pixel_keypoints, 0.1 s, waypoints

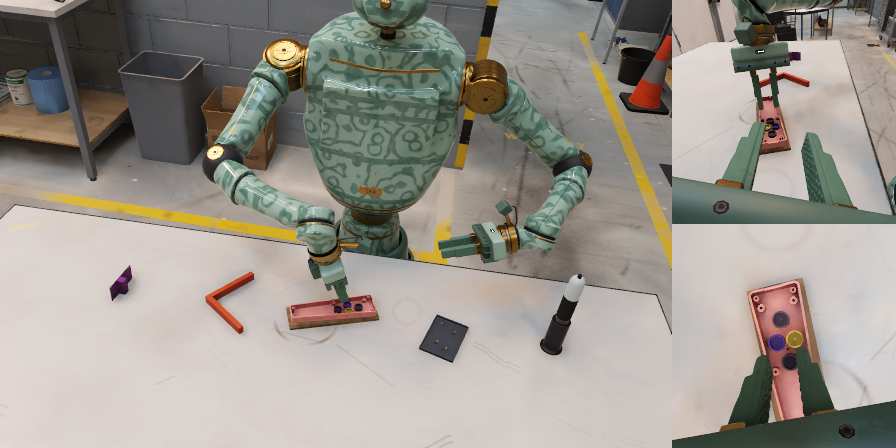R 13 152 1298, 26 71 65, 19 62 -76, 23. L 243 55 1286, -98 17 7, 1 -36 93, 35. Base. Camera 1739, 5 -79 -61

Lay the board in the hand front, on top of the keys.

R488545500501586503506612497 L661522500 B500501500
